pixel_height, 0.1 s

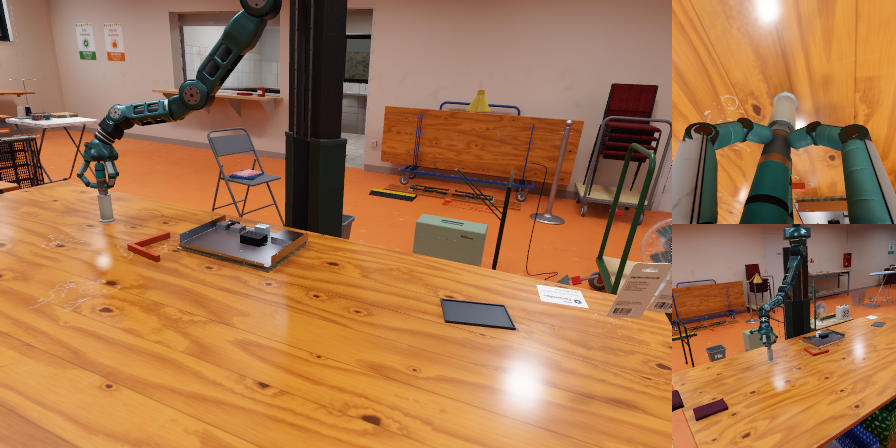R -743 388 1330, 2 99 -13, 94 2 35, 23, tips 0 -23 135, 12 7 134, -21 12 135. Base. Camera 494, 2 34 94, 100 -5 0

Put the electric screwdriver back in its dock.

R103188107500500500501t500498500i501500500m499500500 B500500500
